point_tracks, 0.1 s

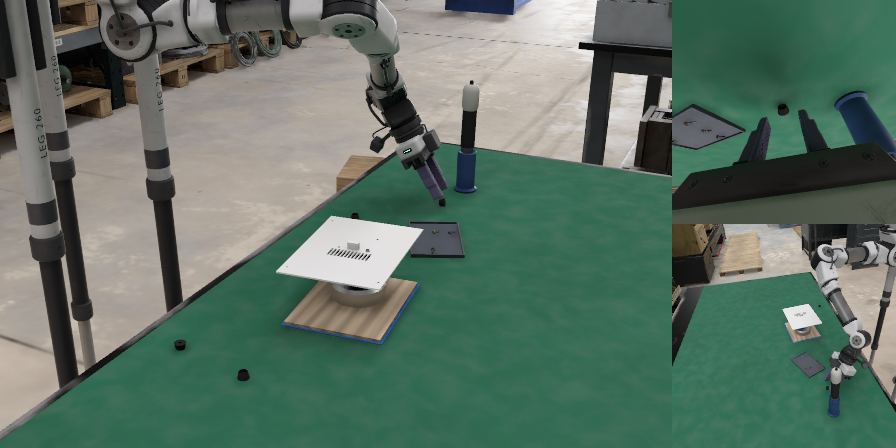R 209 -72 1731, 48 85 19, 33 -38 87, 40. Base. Camera 670, -1 -92 -40
0: (410.5, 135.8, 1.708)
1: (434.8, 192.8, 1.705)
2: (441.3, 182.6, 1.757)
base: (0.000, 0.000, 0.000)

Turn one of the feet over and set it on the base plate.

0: (410.5, 137.2, 1.709)
1: (435.1, 193.6, 1.709)
2: (440.9, 184.6, 1.755)
